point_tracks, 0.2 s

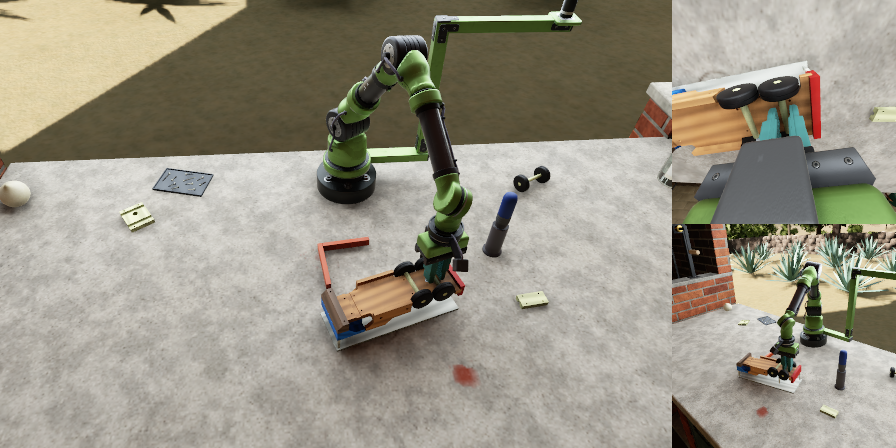R 216 109 1058, -1 70 71, 93 -25 26, 17. Camera 1685, 1 -70 -71
0: (442.8, 235.2, 0.972)
1: (426.2, 275.0, 1.053)
2: (440.9, 270.3, 1.062)

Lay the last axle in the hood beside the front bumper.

0: (444.0, 230.1, 0.961)
1: (427.2, 270.7, 1.042)
2: (442.0, 266.0, 1.052)
